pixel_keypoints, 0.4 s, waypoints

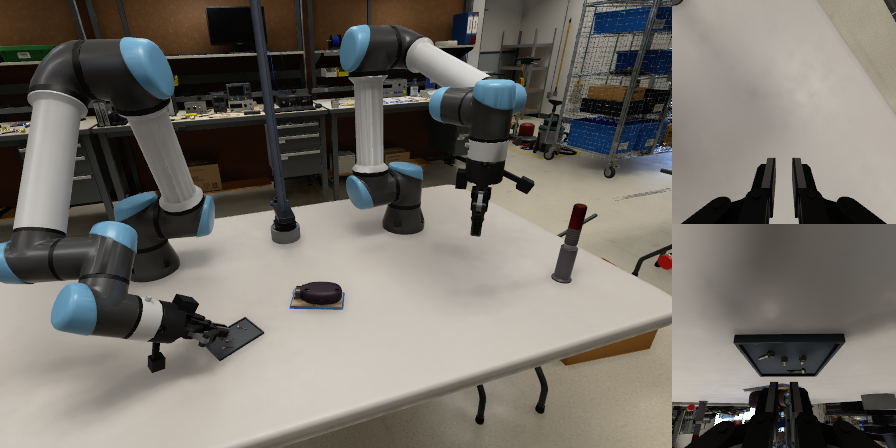R -256 228 785, 57 34 75, -70 -28 66, 10. L 315 -1 815, 4 91 42, -39 40 -83, 14. Camera 581, -4 -90 -43

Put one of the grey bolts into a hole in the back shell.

R335657519389672514381661519
